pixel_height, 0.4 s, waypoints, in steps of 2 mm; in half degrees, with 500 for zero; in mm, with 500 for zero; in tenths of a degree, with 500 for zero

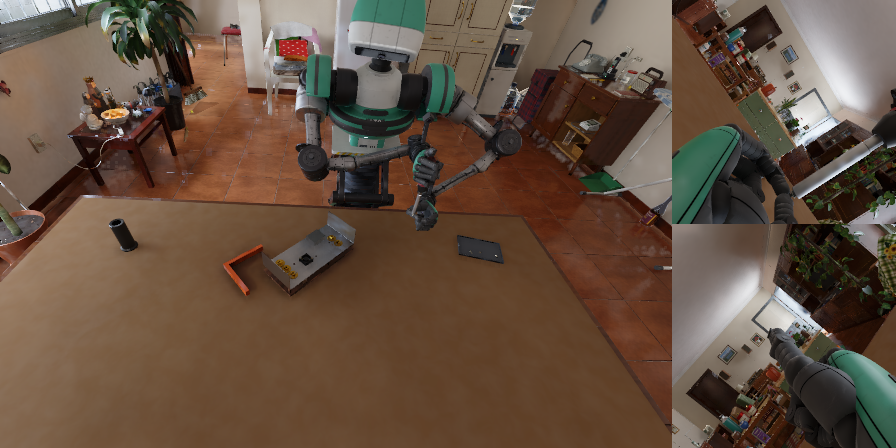R 322 414 665, 60 -8 -80, -80 -14 -59, 0, tips 66 94 80, 21 36 68, 5 32 57, -11 29 53, -28 35 67. L 275 604 706, -84 -17 -52, -54 7 84, 0, tips 17 -40 106, 19 -51 108, 7 -45 63, -10 -43 56, -22 -42 51. Base. Camera 1515, 5 68 74, 100 -7 0

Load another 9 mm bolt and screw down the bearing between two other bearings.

R449172550500500500500t498501500i500501496m500503499r499502498l500501496 L410217455500492500500t500495498i501505497m500500501r500500500l501500500 B500500500
